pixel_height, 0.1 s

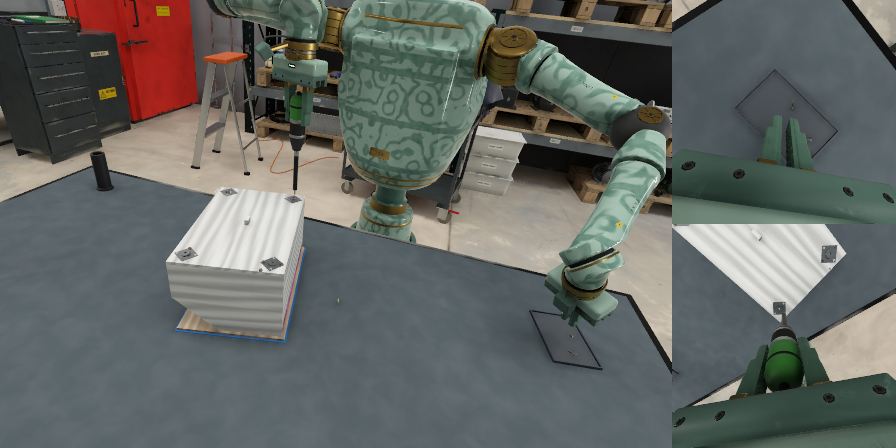R -61 222 816, 1 100 0, -80 0 60, 34. L 538 509 567, 37 89 27, 44 9 -89, 8. Base. Camera 574, 5 51 86, 100 -10 0

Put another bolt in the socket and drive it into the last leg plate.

R297116354500500500490 L572325045494497491501
